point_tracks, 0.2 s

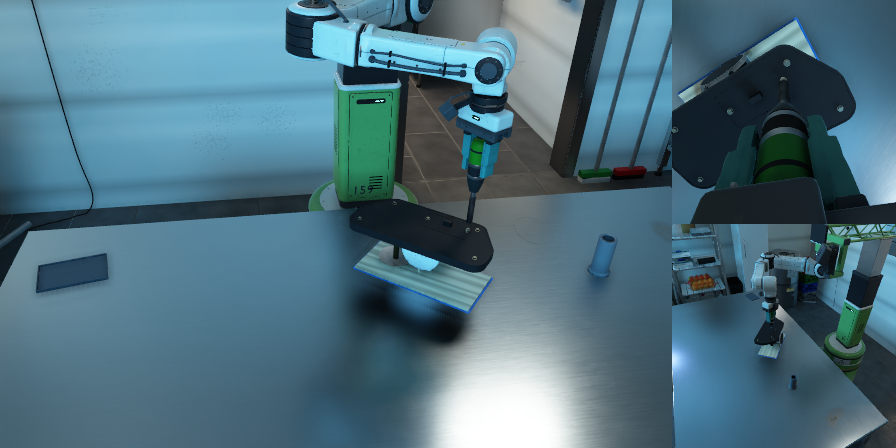R 277 -113 1188, 0 84 55, 60 44 -67, 36. Base. Camera 844, 0 -84 -55
0: (485.2, 107.3, 1.123)
1: (466.0, 159.8, 1.207)
2: (487.6, 170.5, 1.170)
base: (0.000, 0.000, 0.000)

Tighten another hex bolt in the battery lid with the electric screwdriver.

0: (483.6, 111.8, 1.126)
1: (471.4, 167.3, 1.198)
2: (479.1, 171.1, 1.185)
